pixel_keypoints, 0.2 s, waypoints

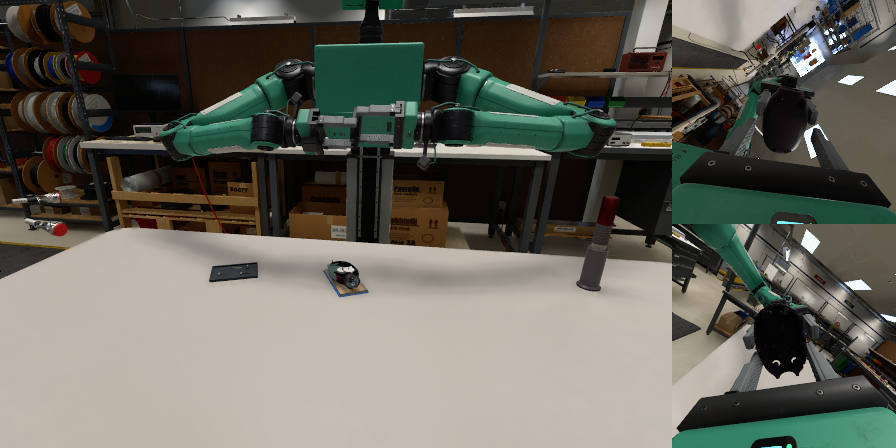R 39 -209 823, 99 6 -15, -11 -44 -89, 63. L 63 -229 830, -99 -6 16, -12 -43 -89, 82. Base. Camera 1170, 0 -95 -33

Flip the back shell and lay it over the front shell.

R465363500517379495514348505 L576353501 B500500500
